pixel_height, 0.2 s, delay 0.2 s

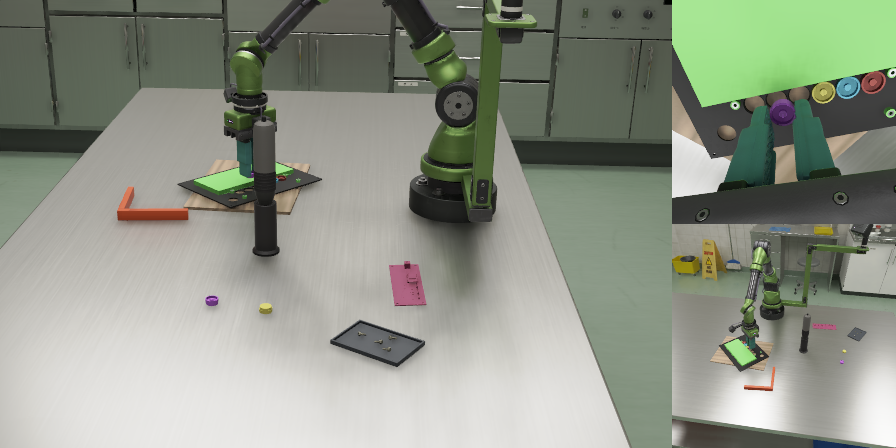R -162 657 1880, 0 100 1, 75 0 66, 20. Camera 712, 0 38 92, 100 -1 0

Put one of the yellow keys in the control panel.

R249173044499496500497
